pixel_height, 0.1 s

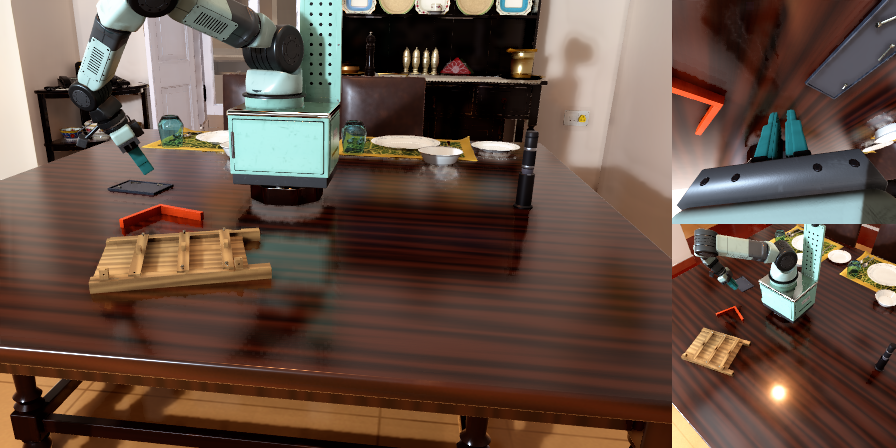R -479 337 1394, 40 87 28, -46 -8 88, 11. Camera 429, 0 33 94, 100 -1 0

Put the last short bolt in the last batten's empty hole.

R149164085502500493500
